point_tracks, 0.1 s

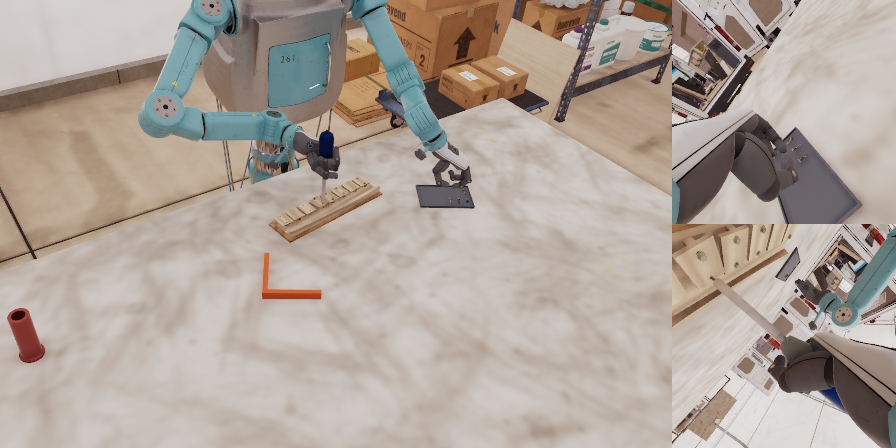R -12 -122 1551, 27 66 -70, 96 -13 25, 0, tips 37 63 103, 19 34 73, 6 33 72. L 306 -97 1738, -6 77 64, -100 -7 -1, 0, tips 18 -36 106, 18 -58 108, 6 -44 74. Base. Camera 1060, 6 -77 -64
0: (317.5, 143.2, 1.635)
1: (326.0, 172.6, 1.549)
2: (334.0, 171.7, 1.554)
3: (0.037, 0.063, 0.103)
4: (0.019, 0.034, 0.073)
5: (0.006, 0.033, 0.072)
10: (457.1, 149.5, 1.661)
11: (445.2, 186.7, 1.738)
12: (452.8, 187.2, 1.738)
13: (0.018, -0.036, 0.106)
14: (0.018, -0.058, 0.108)
15: (0.006, -0.044, 0.074)
base: (0.000, 0.000, 0.000)

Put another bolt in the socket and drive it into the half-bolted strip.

0: (317.2, 144.2, 1.638)
1: (325.6, 173.6, 1.552)
2: (333.6, 172.7, 1.557)
3: (0.035, 0.066, 0.102)
4: (0.022, 0.047, 0.057)
5: (0.005, 0.044, 0.057)
10: (457.2, 149.6, 1.661)
11: (445.4, 186.8, 1.737)
12: (452.9, 187.4, 1.738)
